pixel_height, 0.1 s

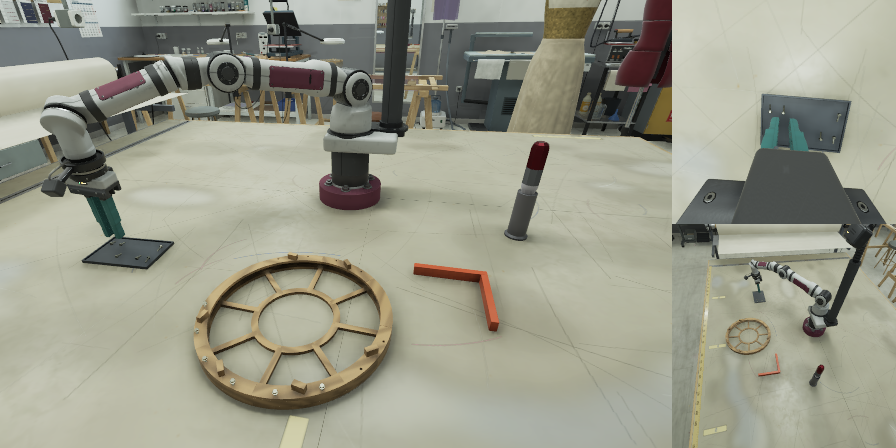R -473 372 633, -5 99 12, 98 7 -18, 14. Camera 418, 0 49 87, 100 1 0

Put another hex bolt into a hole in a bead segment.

R114234035
